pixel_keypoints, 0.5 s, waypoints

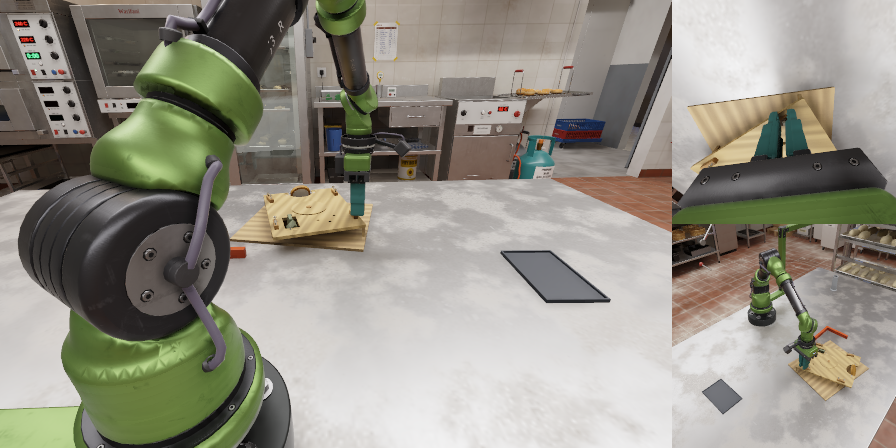R 47 -34 670, 2 91 42, -13 42 -90, 11. Camera 314, -1 -90 -43

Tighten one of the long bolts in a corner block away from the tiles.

R520391505515471502524477509
